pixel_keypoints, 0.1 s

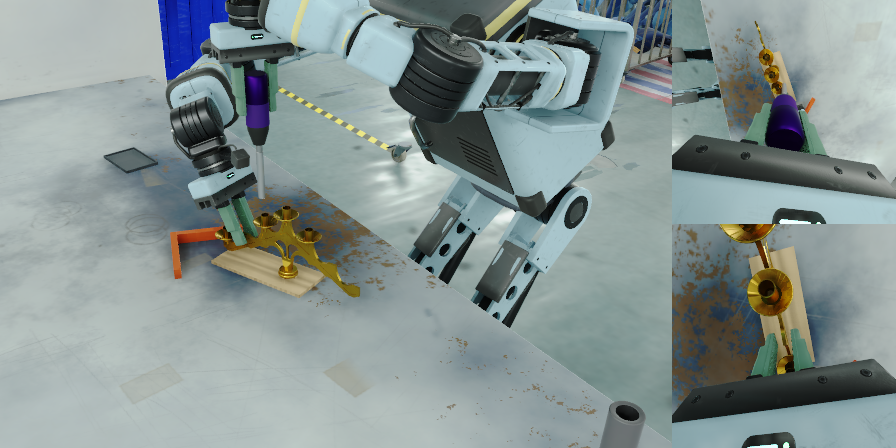R -158 19 1267, 35 91 23, -54 40 -74, 20. L -119 -179 1096, 1 88 47, -92 19 -34, 36. Base. Camera 1442, 1 -88 -48

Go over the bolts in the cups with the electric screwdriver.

R382419500 L415199500413320505426318494 B500500500
